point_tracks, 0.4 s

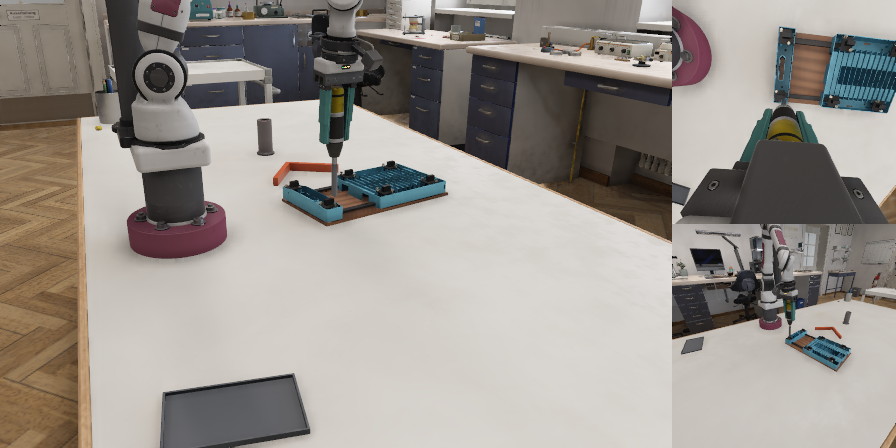R -3 -162 1074, -7 88 46, 82 -22 53, 33. Camera 1186, 0 -93 -38
0: (337.9, 67.7, 1.018)
1: (321.3, 136.0, 1.060)
2: (345.4, 132.0, 1.088)

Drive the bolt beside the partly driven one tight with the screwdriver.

0: (339.9, 72.9, 1.020)
1: (330.9, 139.6, 1.070)
2: (340.2, 138.0, 1.081)
